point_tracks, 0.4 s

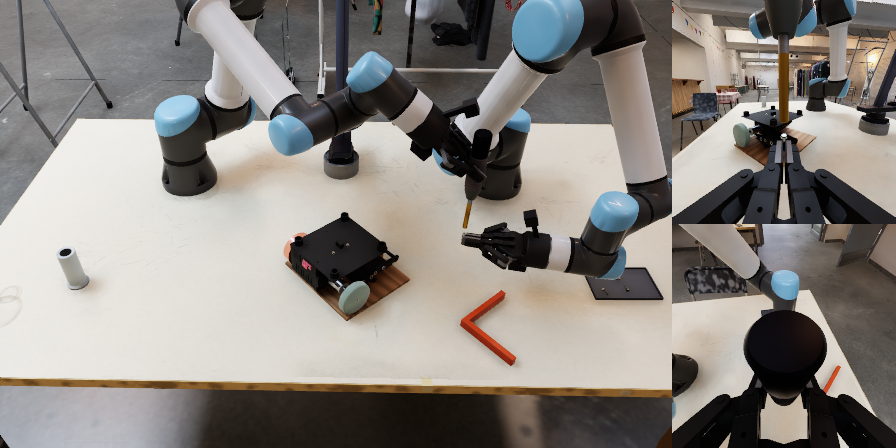R 266 -109 1088, 76 58 29, -20 63 -75, 33. L 292 35 1204, -98 -15 13, 20 -63 75, 2. Camera 937, 0 -76 -65
0: (429.0, 127.1, 1.053)
1: (473.8, 158.8, 1.108)
2: (473.5, 174.2, 1.068)
10: (530.7, 248.5, 1.189)
11: (472.9, 236.1, 1.212)
12: (472.8, 242.9, 1.196)

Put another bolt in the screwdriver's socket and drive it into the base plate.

0: (429.1, 126.8, 1.053)
1: (473.9, 159.9, 1.104)
2: (473.6, 172.5, 1.071)
10: (529.7, 247.9, 1.189)
11: (471.9, 235.5, 1.213)
12: (471.7, 242.7, 1.195)
